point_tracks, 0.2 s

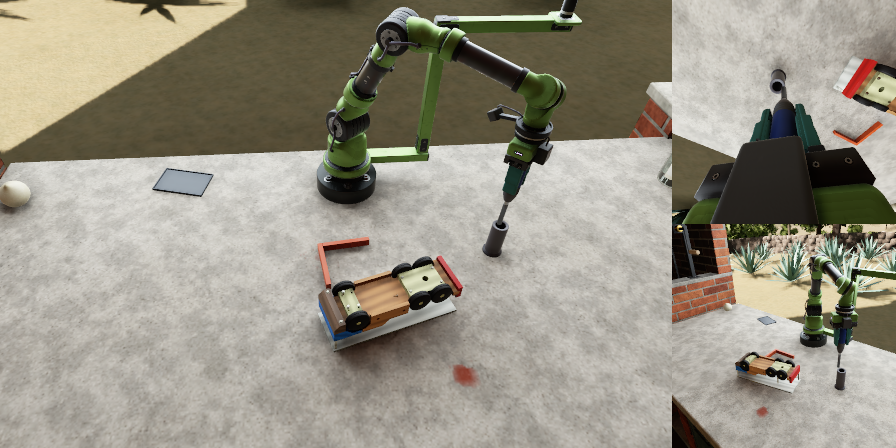R 389 -89 1055, 0 71 71, -63 55 -55, 33. Camera 1685, 1 -70 -71
0: (529.1, 136.1, 0.971)
1: (518.4, 176.0, 1.070)
2: (508.2, 188.2, 1.041)

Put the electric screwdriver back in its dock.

0: (529.2, 140.0, 0.991)
1: (517.5, 179.4, 1.088)
2: (510.6, 189.7, 1.064)
